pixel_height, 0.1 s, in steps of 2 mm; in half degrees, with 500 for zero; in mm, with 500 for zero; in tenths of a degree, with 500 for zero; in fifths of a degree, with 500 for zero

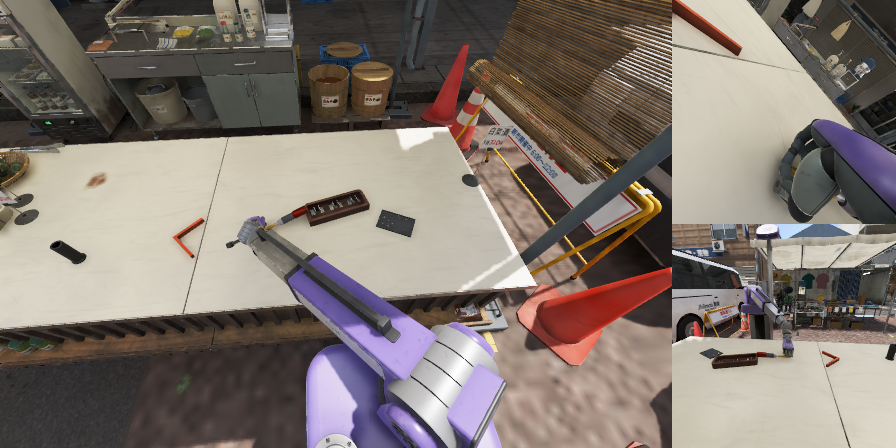R -321 897 594, 5 99 10, -35 -8 93, 0, tips 18 43 103, 20 54 102, 7 33 75, -8 29 67, -17 31 59. Base. Head -5 54. Camera 1653, 0 81 59, 100 0 0

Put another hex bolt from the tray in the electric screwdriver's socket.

R257234378500495500500t500502499i500498498m500500500r500500498l501500501 B500500500
